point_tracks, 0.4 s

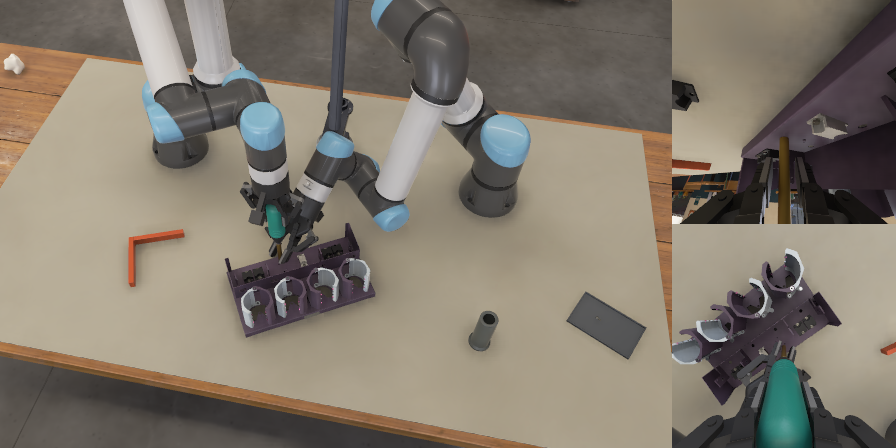R -130 -20 1306, 0 57 83, -96 -23 16, 36. L -127 61 1425, -47 86 22, 77 51 -37, 24. Camera 2011, 0 -59 -81
0: (269.2, 178.5, 1.207)
1: (286.6, 216.6, 1.302)
2: (262.0, 210.7, 1.311)
10: (303.7, 204.9, 1.399)
11: (287.3, 254.4, 1.417)
12: (273.3, 244.4, 1.433)

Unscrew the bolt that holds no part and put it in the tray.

0: (269.3, 178.4, 1.208)
1: (284.6, 216.1, 1.303)
2: (264.1, 211.2, 1.310)
